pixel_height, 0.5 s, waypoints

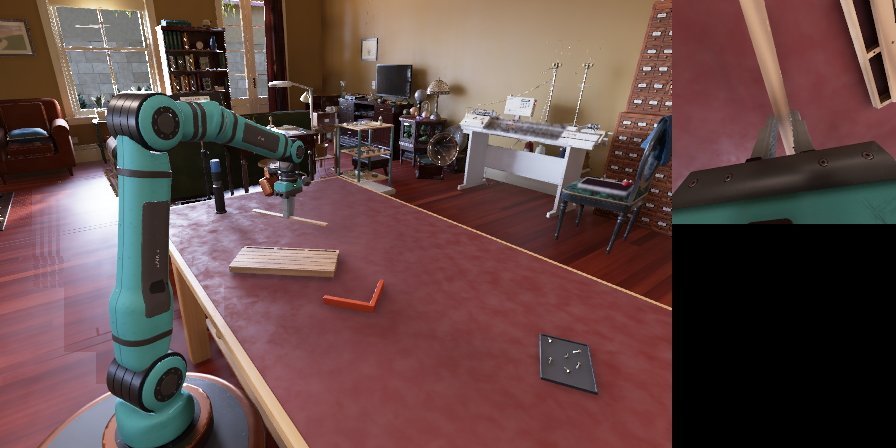R -171 500 1300, -5 100 -7, -45 -8 -89, 20. Base. Camera 578, 0 38 92, 100 0 0

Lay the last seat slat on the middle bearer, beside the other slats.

R289227077496468501497 B500500500
